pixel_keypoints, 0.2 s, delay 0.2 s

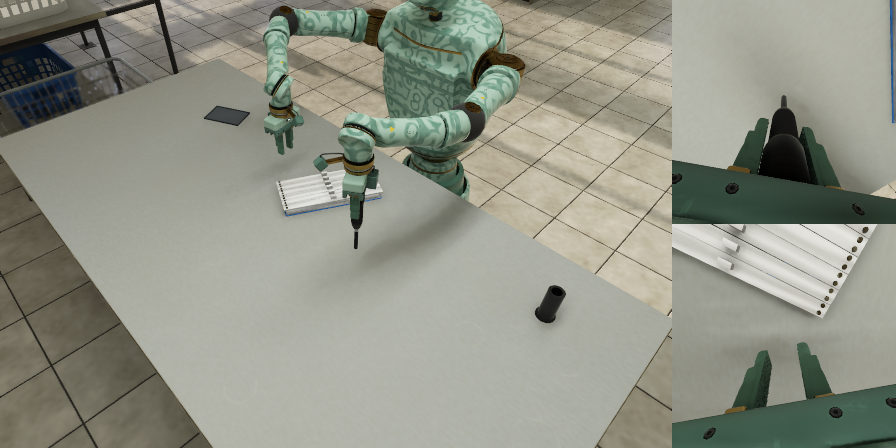R -157 -238 1457, 1 72 70, -60 56 -57, 30. L 50 -38 1124, 1 72 69, 24 -67 70, 34. Base. Camera 965, -1 -72 -70

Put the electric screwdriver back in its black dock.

R445331496 L524415497525466494521484500 B500500500
